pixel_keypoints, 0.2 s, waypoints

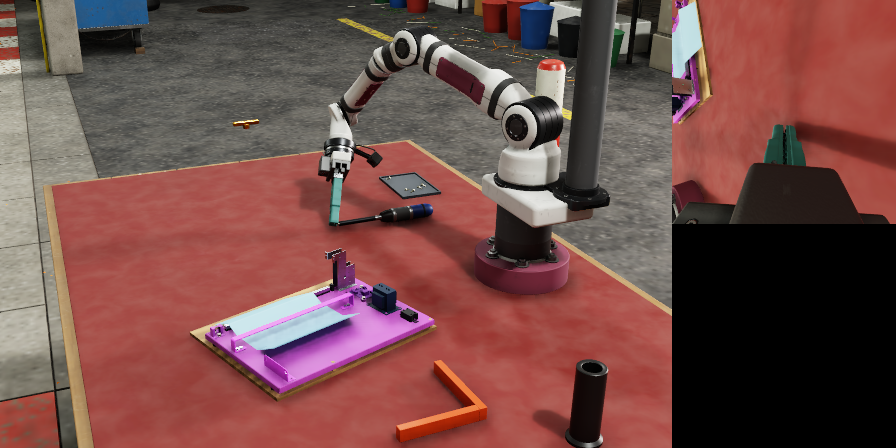R -5 -10 1775, -8 94 -33, -17 31 94, 2. Camera 1456, -2 -92 -38

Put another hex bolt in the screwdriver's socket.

R502411496498490501496493498
